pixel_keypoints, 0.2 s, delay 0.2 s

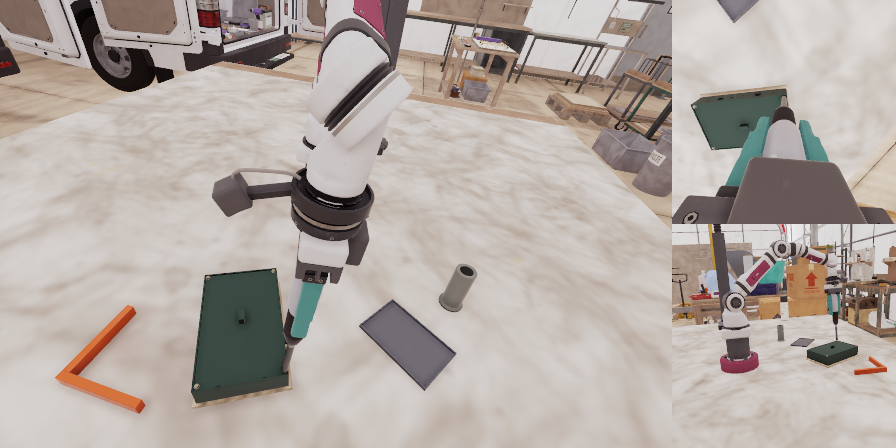R -40 100 359, -22 76 60, 2 62 -78, 34. Camera 1258, 10 -78 -62

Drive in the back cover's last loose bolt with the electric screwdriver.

R478514497461618464459640538
